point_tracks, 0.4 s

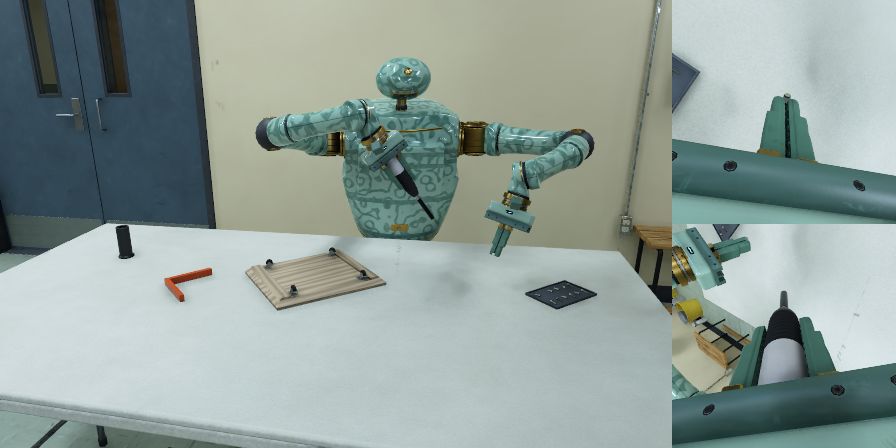R 179 -114 1339, 60 75 29, -79 62 3, 31. L 415 71 1339, -33 93 13, -79 -35 50, 2. Base. Camera 578, -2 -95 -30
0: (377.5, 142.5, 1.304)
1: (411.7, 173.0, 1.339)
2: (396.2, 185.2, 1.340)
10: (512.4, 207.0, 1.323)
11: (491.0, 248.7, 1.345)
12: (498.9, 251.9, 1.334)
base: (0.000, 0.000, 0.000)

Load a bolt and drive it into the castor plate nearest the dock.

0: (381.2, 151.8, 1.292)
1: (413.2, 182.8, 1.331)
2: (407.4, 188.0, 1.333)
10: (492.4, 201.6, 1.363)
11: (462.2, 236.3, 1.384)
12: (466.5, 239.3, 1.367)
